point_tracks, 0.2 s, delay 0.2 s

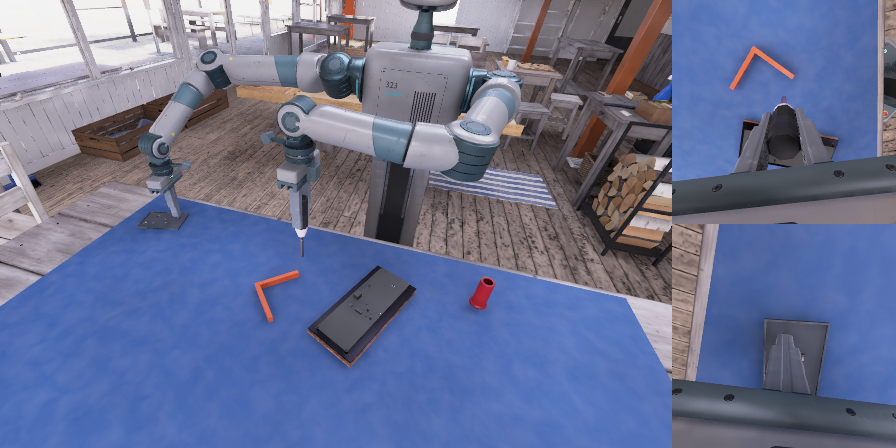R -585 -42 1160, -4 79 61, -12 60 -79, 0. L -88 -13 799, -4 80 60, 35 -55 76, 32. Base. Camera 726, 4 -79 -61
0: (166.1, 183.2, 1.088)
1: (176.7, 210.1, 1.168)
2: (173.9, 213.2, 1.153)
10: (299.0, 175.7, 0.726)
11: (304.5, 212.4, 0.819)
12: (295.6, 223.6, 0.779)
base: (0.000, 0.000, 0.000)

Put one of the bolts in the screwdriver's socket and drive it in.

0: (164.1, 183.0, 1.088)
1: (175.2, 208.8, 1.174)
2: (171.9, 214.2, 1.147)
10: (298.9, 175.4, 0.726)
11: (303.6, 213.2, 0.814)
12: (296.4, 222.3, 0.782)
